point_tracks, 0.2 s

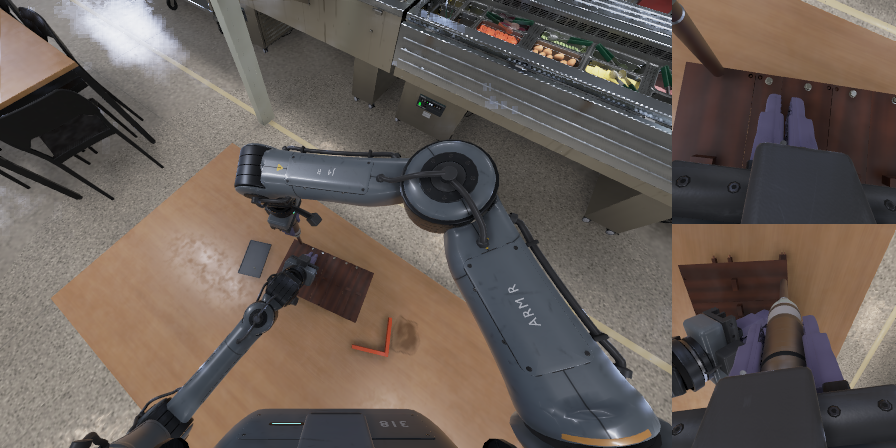R -127 4 652, 0 38 92, 27 -89 37, 34. L -82 116 773, 27 -26 93, 91 39 -15, 8. Base. Head 0 68. Camera 937, 0 -38 -93
0: (282.4, 205.8, 0.541)
1: (288.0, 232.8, 0.642)
2: (294.3, 216.4, 0.661)
10: (296.4, 272.9, 0.661)
11: (314.8, 258.4, 0.771)
12: (307.7, 255.1, 0.775)
base: (0.000, 0.000, 0.000)
head: (0.001, 1.186)

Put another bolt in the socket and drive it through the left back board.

0: (282.5, 206.0, 0.542)
1: (290.1, 227.7, 0.649)
2: (292.4, 221.5, 0.656)
10: (296.9, 273.4, 0.664)
11: (315.4, 258.9, 0.773)
12: (307.9, 255.5, 0.777)
